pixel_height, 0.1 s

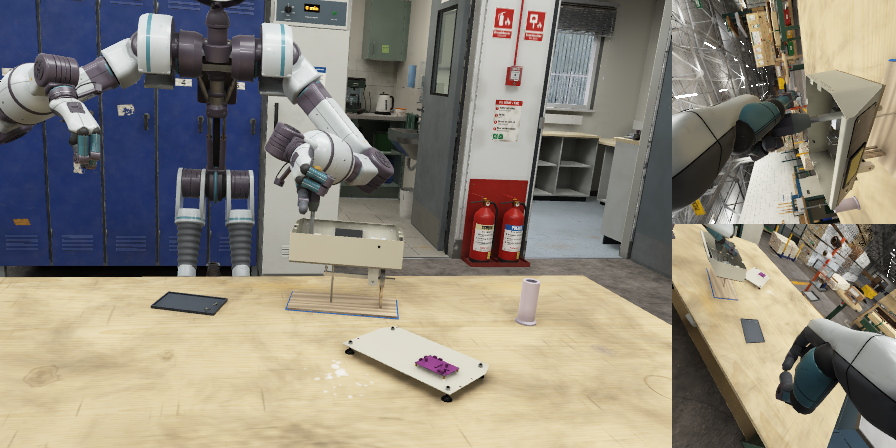R -589 256 1438, 0 100 1, 65 0 -76, 0, tips 24 46 133, 27 70 135, 9 55 93. L 28 271 1394, 86 40 -30, 27 13 95, 0, tips 85 -118 98, 31 -42 86, 7 -46 75. Base. Camera 532, 2 24 97, 100 -6 0

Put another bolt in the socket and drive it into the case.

R085168275t500501500i500499500m500500499 L339195257500500499500t498500501i500500495m500496496 B500500500
